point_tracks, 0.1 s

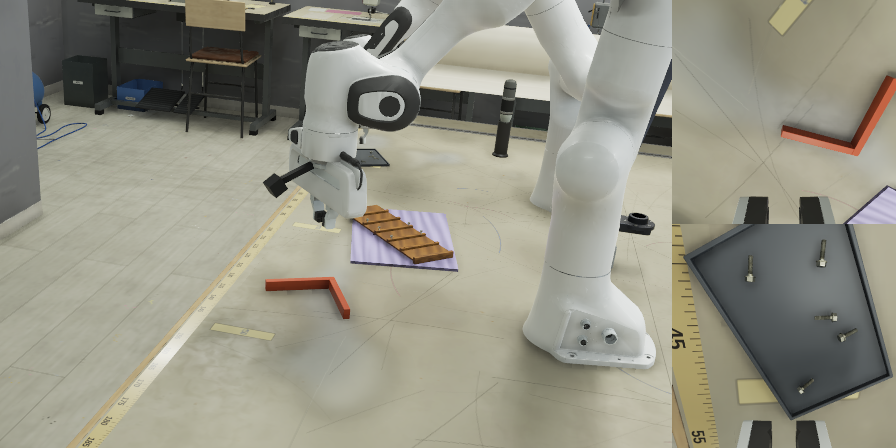R 60 -236 2309, 2 93 38, 98 6 -20, 13. L -19 -11 1370, -7 93 37, -49 -36 80, 17. Camera 701, 7 -93 -37
0: (356.1, 95.7, 2.264)
1: (350.8, 137.9, 2.313)
2: (362.5, 138.4, 2.306)
10: (328.1, 146.6, 1.326)
11: (318.0, 212.6, 1.385)
12: (328.6, 220.4, 1.356)

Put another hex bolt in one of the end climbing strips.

0: (356.8, 94.0, 2.301)
1: (349.9, 134.2, 2.358)
2: (361.1, 135.5, 2.351)
10: (328.1, 146.6, 1.326)
11: (318.0, 212.7, 1.385)
12: (328.6, 220.4, 1.356)
